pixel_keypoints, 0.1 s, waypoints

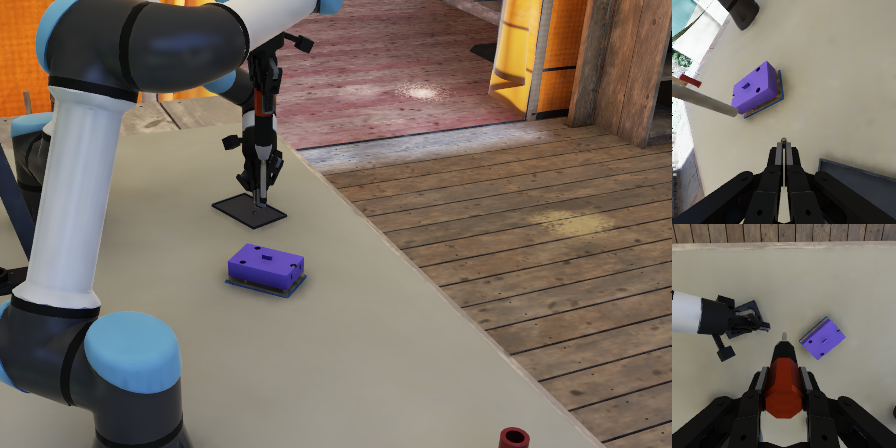R -138 -241 1689, -4 89 46, 41 44 -80, 32. L -160 -58 1858, 4 91 -40, -74 30 61, 1. Camera 876, 4 -89 -45

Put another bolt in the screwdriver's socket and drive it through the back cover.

R428218500424304498431315502 L423391502421462494427459498
